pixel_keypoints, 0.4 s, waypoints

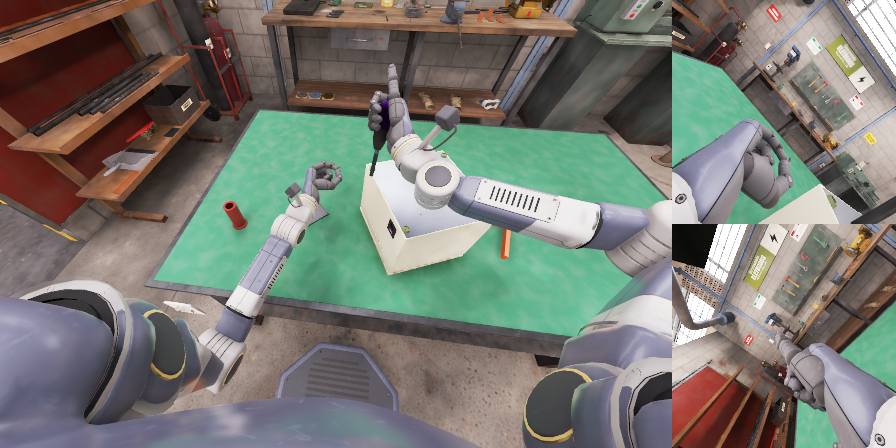R 46 -253 460, -87 -46 16, 48 -76 44, 0, tips 66 95 80, 21 37 71, 5 31 63, -11 29 61, -29 43 74. L 12 -157 645, 88 -39 27, 48 74 -47, 0, tips 18 -40 106, 19 -53 108, 7 -43 69, -10 -41 62, -21 -39 56. Base. Camera 1378, 0 -58 -82

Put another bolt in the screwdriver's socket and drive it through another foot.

R575347499519319500523312500t499501500i500500496m500502496r500501498l500500499 L479450479523436444520428448t500499500i500501499m500500500r500500499l500500500 B500500500
